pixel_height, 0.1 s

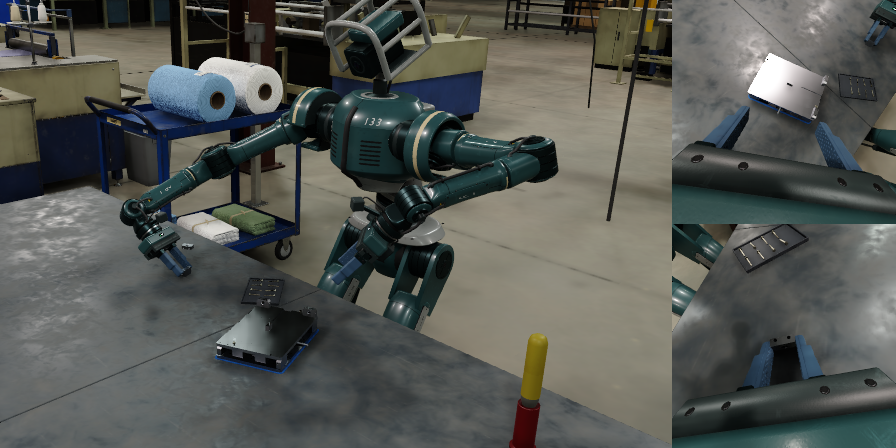R -393 800 1795, 69 66 -30, -39 0 -92, 31. L 33 607 1389, -66 74 10, 15 0 99, 90. Base. Camera 816, 1 34 94, 100 -3 0

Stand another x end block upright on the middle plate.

R182267020502500502488 L341267209 B500500500
